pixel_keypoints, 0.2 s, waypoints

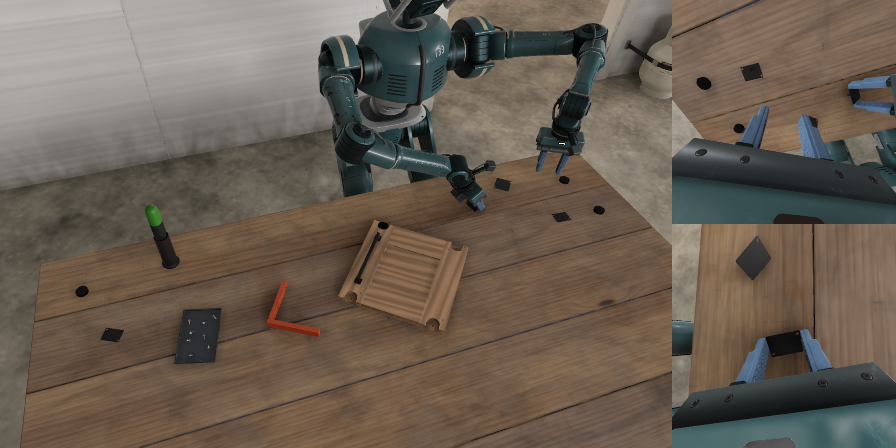R 423 -70 1522, 46 38 80, 49 64 -59, 46. L 602 -158 1413, 0 68 73, -98 -16 15, 42. Base. Camera 1847, 0 -68 -73

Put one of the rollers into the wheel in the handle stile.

R627438500631455497643472502 L724364501 B500500500
